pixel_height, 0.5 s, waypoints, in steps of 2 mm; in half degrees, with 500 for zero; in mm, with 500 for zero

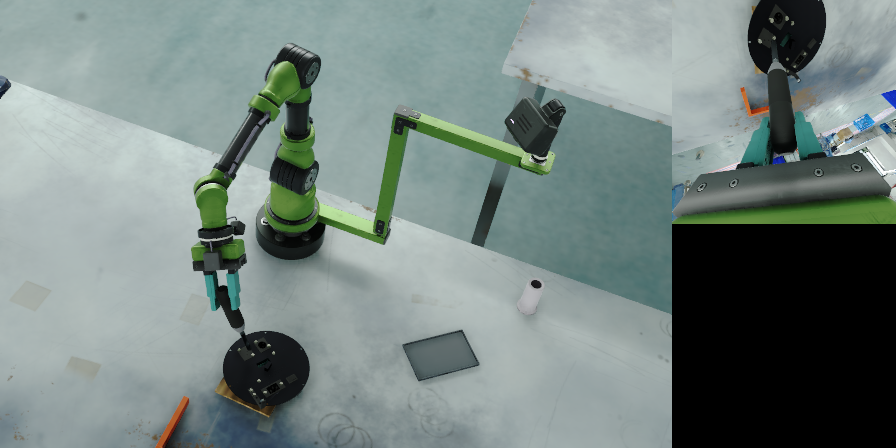R -97 1403 1011, 17 79 -60, 96 -28 -9, 31. Camera 2383, 6 75 66, 100 -9 0

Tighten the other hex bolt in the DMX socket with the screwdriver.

R232297492503500530470
